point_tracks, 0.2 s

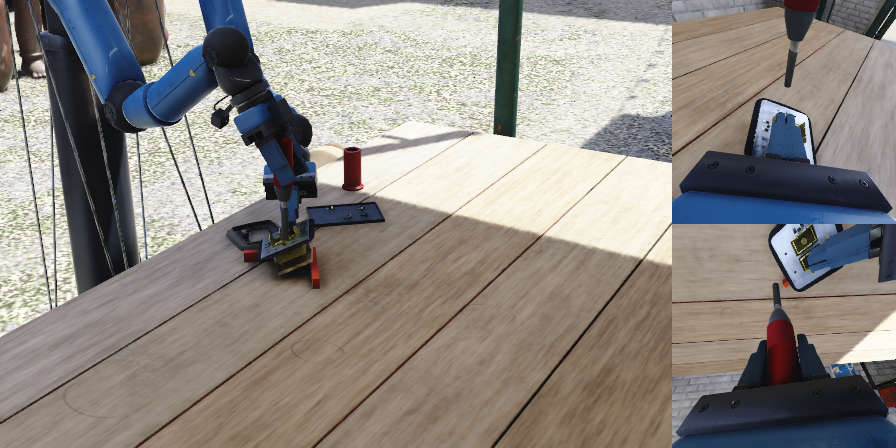R -71 -85 1539, 47 87 16, 39 -37 85, 38. L -83 -4 1665, 0 77 -64, -100 5 6, 1. Base. Camera 740, -2 -92 -39
0: (256.0, 105.9, 1.520)
1: (283.6, 176.9, 1.514)
2: (298.8, 165.6, 1.563)
10: (290.2, 170.7, 1.742)
11: (282.2, 220.8, 1.666)
12: (293.7, 220.3, 1.664)
base: (0.000, 0.000, 0.000)

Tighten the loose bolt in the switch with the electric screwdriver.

0: (255.5, 104.8, 1.517)
1: (284.6, 174.9, 1.516)
2: (297.2, 165.5, 1.556)
10: (280.4, 166.1, 1.731)
11: (267.2, 221.7, 1.664)
12: (300.5, 216.7, 1.661)
